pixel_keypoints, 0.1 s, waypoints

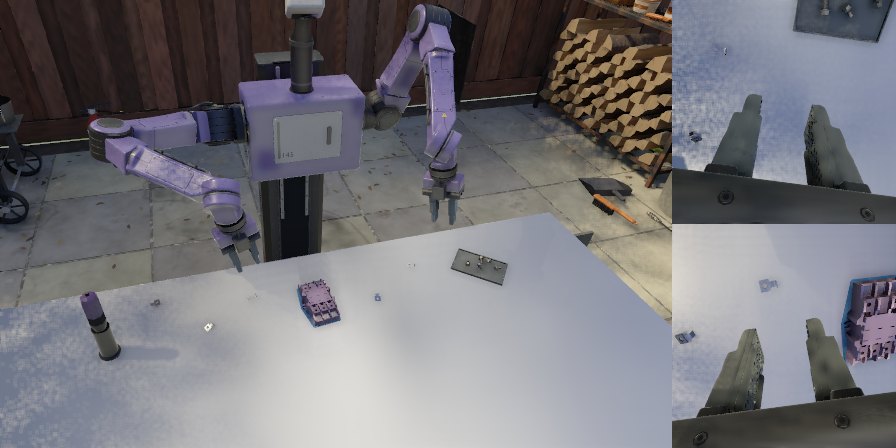R -217 91 1174, 13 71 69, 87 -42 27, 36. L 281 -18 1261, 13 83 55, 88 15 -44, 36. Base. Camera 958, 4 -78 -62

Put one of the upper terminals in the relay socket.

R405536549407591546427577545 L605428500616490501595486500 B500500500
